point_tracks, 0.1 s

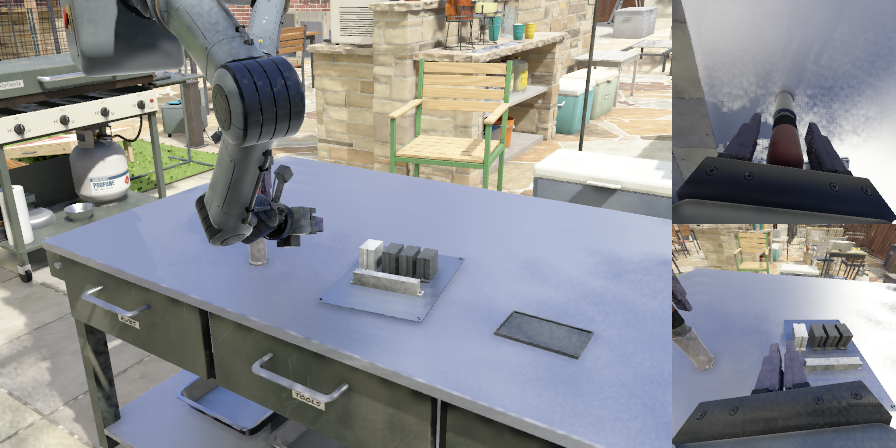R -44 2 1253, 47 5 88, 88 -7 -47, 9. L -186 -56 1412, 3 93 36, 70 -28 66, 62. Base. Camera 601, -3 -93 -36
0: (279.9, 220.5, 1.147)
1: (306.6, 224.4, 1.260)
2: (319.4, 223.4, 1.246)
10: (247.8, 145.6, 1.368)
11: (265.9, 193.5, 1.439)
12: (237.2, 202.7, 1.384)
base: (0.000, 0.000, 0.000)

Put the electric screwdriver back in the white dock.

0: (280.0, 220.4, 1.147)
1: (306.6, 224.3, 1.260)
2: (319.5, 223.3, 1.246)
10: (248.1, 145.5, 1.368)
11: (266.2, 193.4, 1.439)
12: (237.5, 202.6, 1.385)
